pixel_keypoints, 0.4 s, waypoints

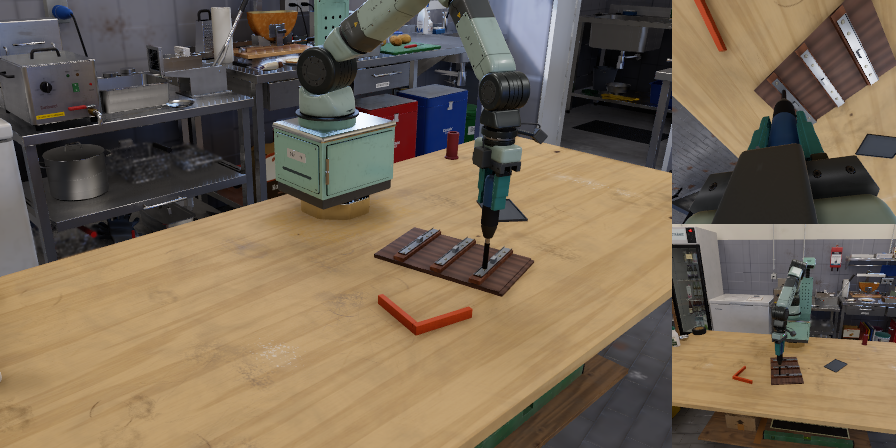R 319 -49 1291, -1 92 39, -39 -36 85, 35. Camera 647, 0 -92 -40

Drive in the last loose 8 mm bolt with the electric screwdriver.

R660379501660470504646459497
